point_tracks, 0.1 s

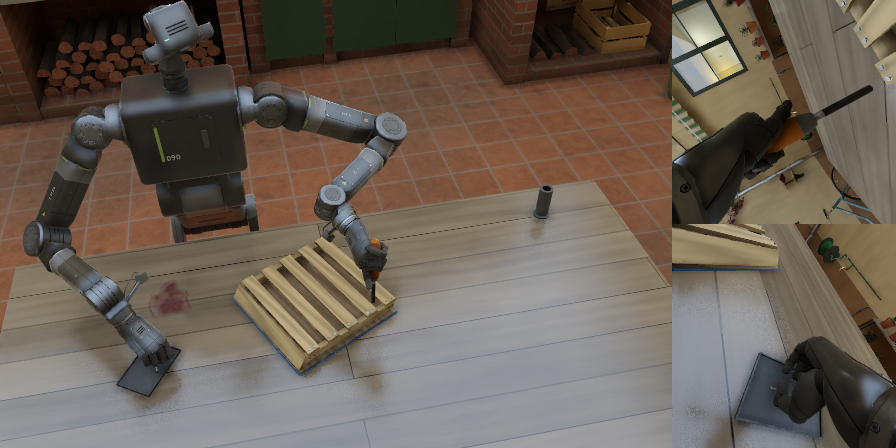R -448 336 1716, 3 71 70, 85 35 -39, 3, tips 17 34 107, 18 60 108, 6 44 74, -10 40 66, -21 39 59. L 141 98 1628, 94 33 5, 22 -73 65, 0, tips 65 -96 78, 21 -30 71, 6 -28 60, -11 -27 53, -28 -38 67. Base. Camera 1415, -4 -73 -68
0: (146.9, 327.1, 1.632)
1: (154.1, 354.0, 1.721)
2: (160.9, 357.9, 1.712)
3: (0.017, 0.034, 0.107)
4: (0.018, 0.060, 0.108)
5: (0.006, 0.044, 0.074)
6: (-0.010, 0.040, 0.066)
7: (-0.021, 0.039, 0.059)
10: (346.8, 247.3, 1.621)
11: (394.7, 260.6, 1.634)
12: (393.3, 266.9, 1.621)
13: (0.065, -0.096, 0.078)
14: (0.021, -0.030, 0.071)
15: (0.006, -0.028, 0.060)
16: (-0.011, -0.027, 0.053)
17: (-0.028, -0.038, 0.067)
base: (0.000, 0.000, 0.000)

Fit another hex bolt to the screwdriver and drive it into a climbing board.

0: (147.0, 327.5, 1.630)
1: (153.9, 355.4, 1.717)
2: (162.2, 356.9, 1.712)
10: (346.8, 247.0, 1.621)
11: (394.6, 260.4, 1.634)
12: (393.2, 266.8, 1.621)
13: (0.064, -0.095, 0.080)
14: (0.022, -0.029, 0.067)
15: (0.006, -0.031, 0.059)
16: (-0.011, -0.028, 0.051)
17: (-0.028, -0.038, 0.066)
